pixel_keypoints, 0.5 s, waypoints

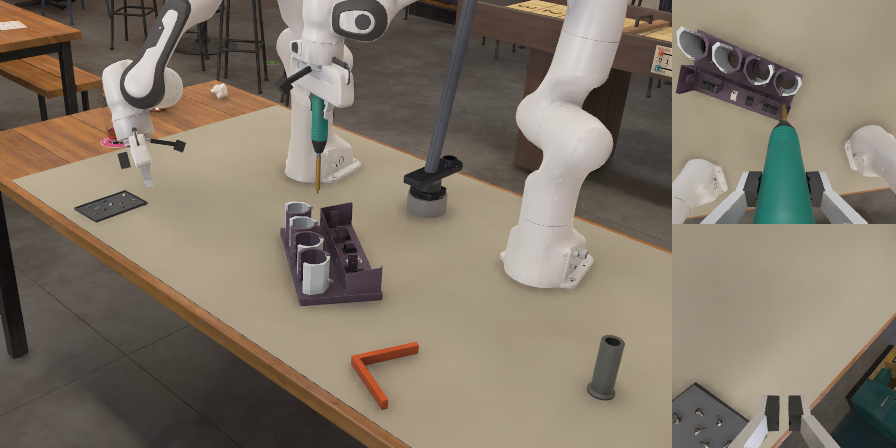R -445 -99 1878, 24 97 8, 22 3 -97, 7. L -33 -248 1708, -4 88 46, -54 -41 73, 36. Camera 888, 4 -89 -46

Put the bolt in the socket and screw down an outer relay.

R263381493265450512273454515 L505301521495375516511385524
